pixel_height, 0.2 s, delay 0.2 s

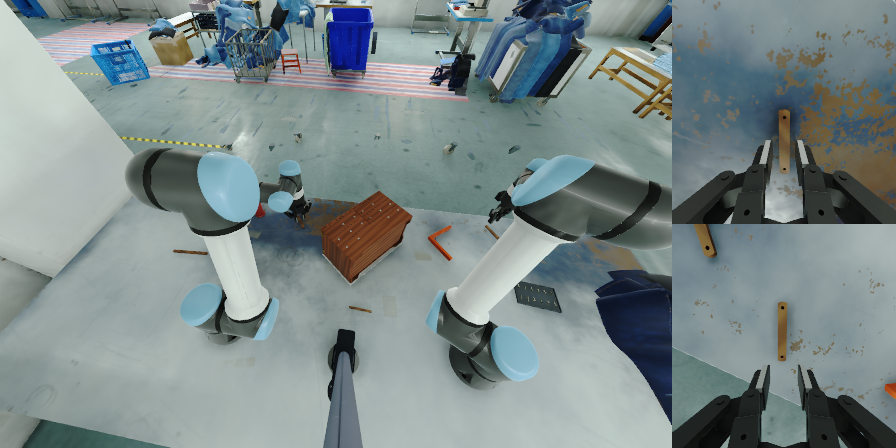R 712 782 624, 0 100 0, -93 0 -37, 30. L -172 816 661, 0 100 0, 90 0 43, 24. Camera 856, 0 80 60, 100 0 0

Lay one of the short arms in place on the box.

R495217075 L299218025500499500500
